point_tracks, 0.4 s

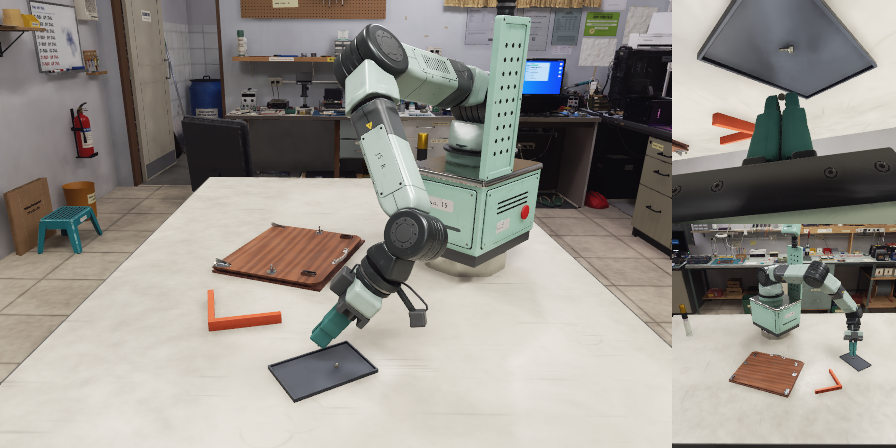R -22 177 813, -62 71 33, -12 33 -94, 6. Camera 487, 1 -94 -33
0: (369.6, 283.2, 0.773)
1: (322.3, 329.7, 0.825)
2: (320.0, 338.5, 0.801)

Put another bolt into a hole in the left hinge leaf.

0: (345.5, 253.2, 0.795)
1: (318.4, 308.9, 0.853)
2: (314.6, 316.4, 0.829)
